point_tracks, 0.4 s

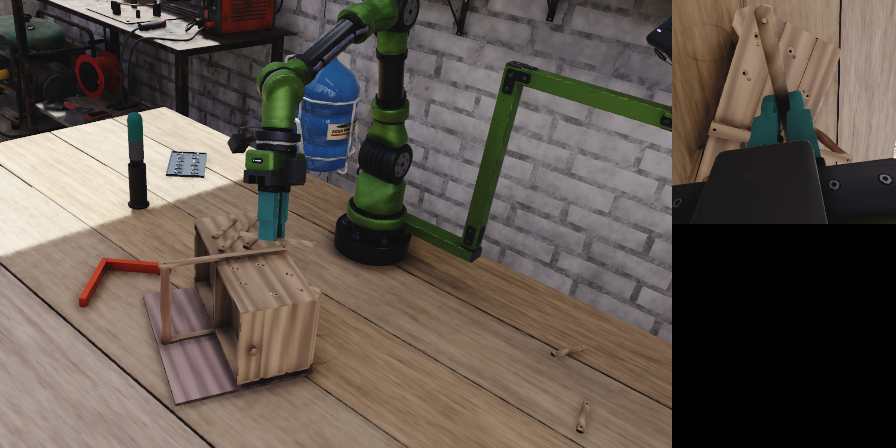R -98 12 936, -7 99 11, -47 6 -88, 11. Camera 708, 12 -87 -49
0: (275.6, 152.2, 0.923)
1: (276.4, 230.4, 0.950)
2: (264.9, 231.9, 0.923)

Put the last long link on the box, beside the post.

0: (268.6, 164.6, 0.887)
1: (269.1, 237.3, 0.944)
2: (260.5, 243.4, 0.920)
